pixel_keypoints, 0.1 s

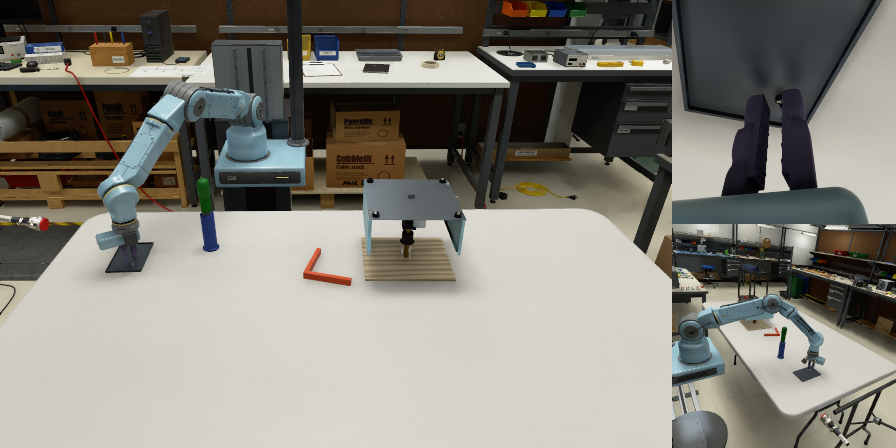R -568 90 1431, -1 87 49, 84 -26 48, 11. Base. Camera 811, 1 -87 -49

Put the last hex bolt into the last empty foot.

R289493502
